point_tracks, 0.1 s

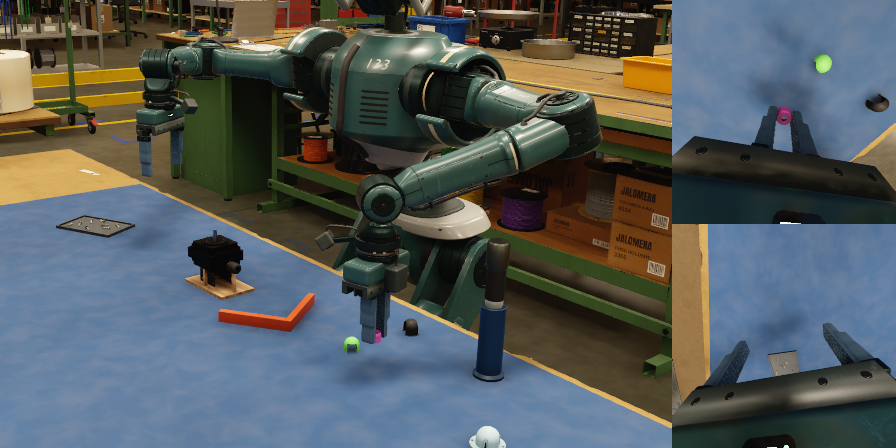R -363 -124 1852, -2 95 30, -37 27 -89, 104. L 58 163 1339, -2 96 29, 60 -22 77, 21. Base. Camera 1377, 2 -95 -30
0: (159.2, 106.6, 1.816)
1: (177.1, 157.5, 1.907)
2: (144.8, 170.0, 1.797)
10: (376.2, 255.5, 1.303)
11: (381.0, 326.3, 1.354)
12: (365.8, 334.7, 1.323)
base: (0.000, 0.000, 0.000)

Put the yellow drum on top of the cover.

0: (159.1, 106.6, 1.816)
1: (177.0, 157.5, 1.907)
2: (144.7, 170.0, 1.797)
10: (354.3, 231.6, 1.333)
11: (354.6, 303.3, 1.377)
12: (349.7, 307.8, 1.359)
